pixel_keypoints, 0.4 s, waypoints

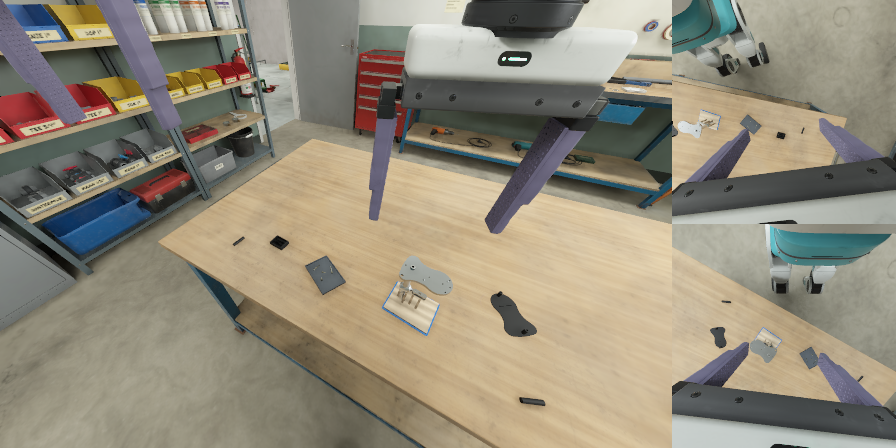R 117 -13 266, -1 72 69, -99 -11 10, 128. L -273 -138 280, 0 72 69, -99 -10 10, 128. Base. Head 0 44. Camera 580, 0 -72 -69

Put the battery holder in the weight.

R627315512651487513525473504 L168129472214333475324341486 B500500387
